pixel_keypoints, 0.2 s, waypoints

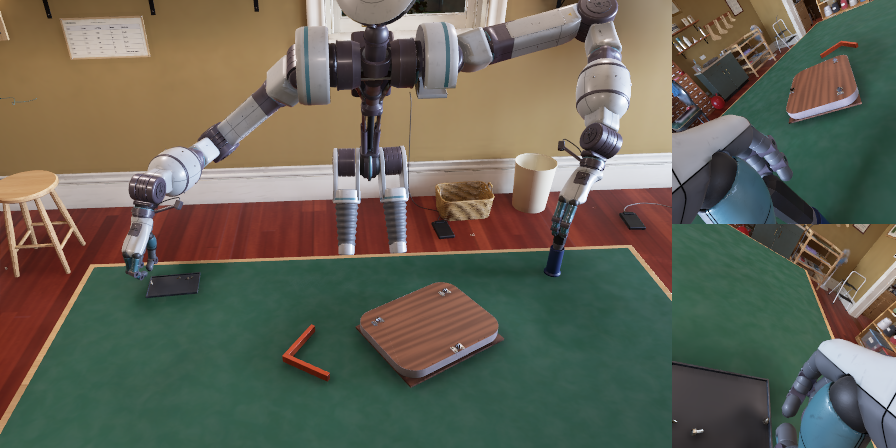R -563 146 1672, 3 84 54, -33 52 -79, 1, tips 24 43 133, 27 74 136, 9 55 93. L 645 3 1593, -3 86 51, 54 -41 73, 56, tips 22 -19 153, 34 -96 155, 9 -96 154. Base. Camera 1795, -3 -85 -53

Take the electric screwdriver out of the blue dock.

R302522500314568502308576498t500501500i500500500m500500500 L732457510725505507720520512t500500500i500500500m500500500 B500500500
